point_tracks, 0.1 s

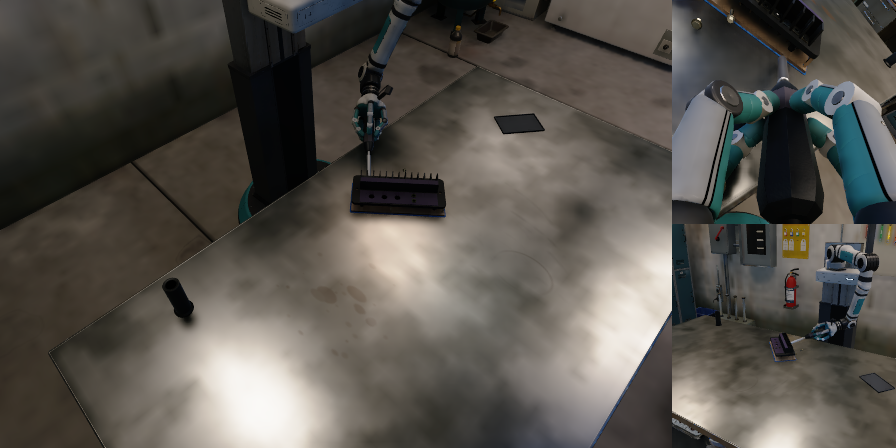R 109 -292 1448, -5 91 -41, -94 9 32, 27, tips 0 -19 146, 20 -6 146, 13 19 146, -14 18 147, -20 -6 146. Base. Camera 973, -1 -65 -76
0: (368.9, 104.1, 1.497)
1: (375.4, 132.5, 1.440)
2: (361.3, 134.8, 1.455)
3: (0.000, -0.019, 0.146)
4: (0.020, -0.006, 0.146)
5: (0.013, 0.019, 0.146)
6: (-0.014, 0.018, 0.147)
7: (-0.020, -0.006, 0.146)
base: (0.000, 0.000, 0.000)

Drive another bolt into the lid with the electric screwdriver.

0: (368.9, 99.2, 1.482)
1: (373.1, 129.4, 1.434)
2: (363.4, 130.9, 1.445)
3: (0.001, -0.005, 0.139)
4: (-0.008, 0.013, 0.124)
5: (-0.009, -0.009, 0.120)
6: (0.014, -0.005, 0.122)
7: (0.004, 0.000, 0.131)
